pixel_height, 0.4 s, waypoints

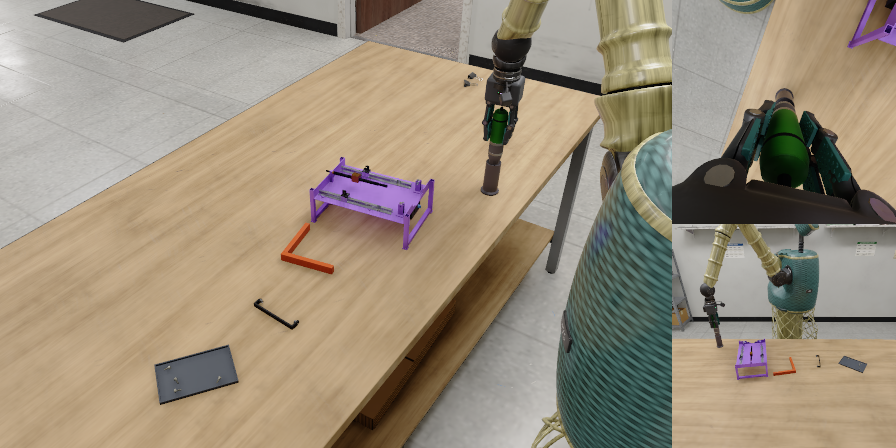R 385 769 1369, 0 100 0, -88 0 47, 35. Base. Camera 946, -2 61 79, 100 3 0

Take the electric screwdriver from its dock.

R500117218500500500490 B500500500
